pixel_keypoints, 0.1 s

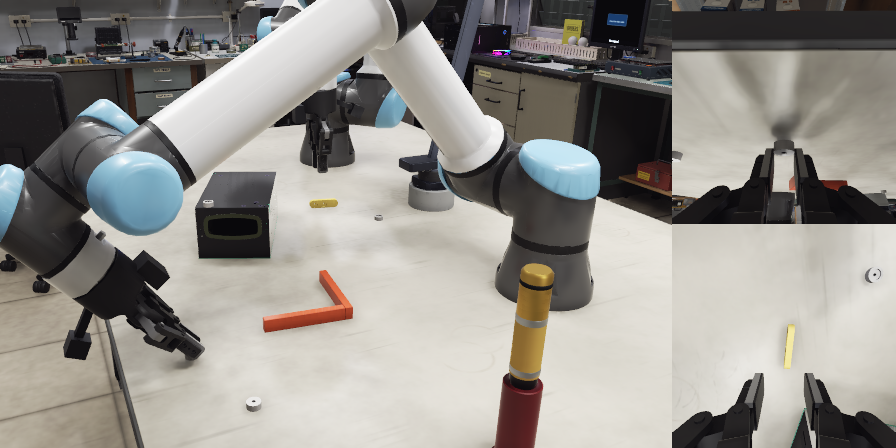R -34 -138 1356, 1 94 35, 27 33 -90, 35. L -195 147 817, 57 62 54, -42 -34 84, 17. Camera 471, 1 -93 -36

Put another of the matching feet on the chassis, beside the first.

R467306491470391482476395485 L282558502347637494350648511
